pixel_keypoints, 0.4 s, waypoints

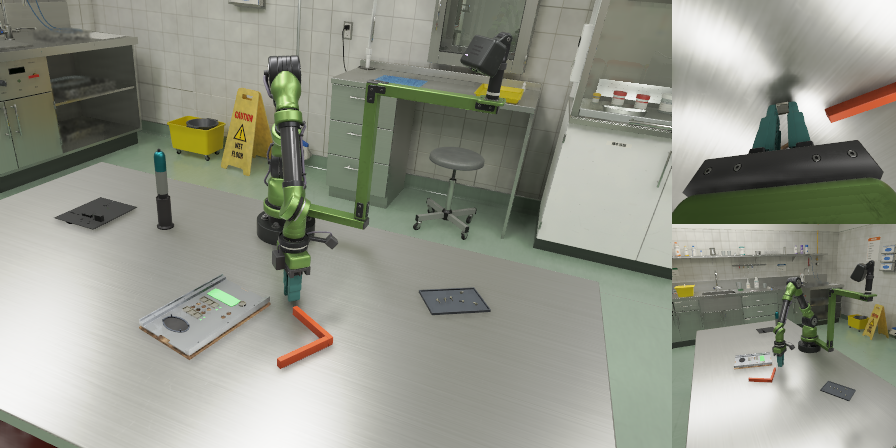R -103 161 1203, -7 89 45, 41 43 -80, 16. Camera 703, 7 -89 -44

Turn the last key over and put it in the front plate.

R455522489452585487456594492
